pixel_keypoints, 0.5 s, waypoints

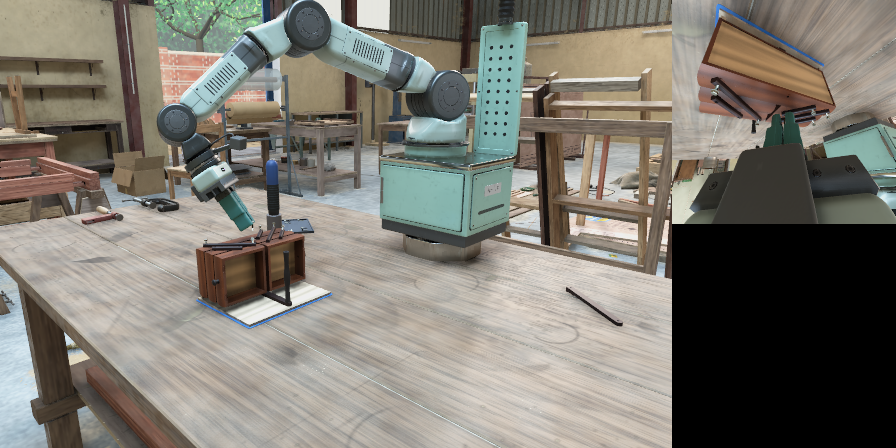R -180 -4 972, 55 82 17, 8 -25 96, 6. Camera 389, -1 -97 -26

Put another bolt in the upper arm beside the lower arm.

R378425502412502505414498499
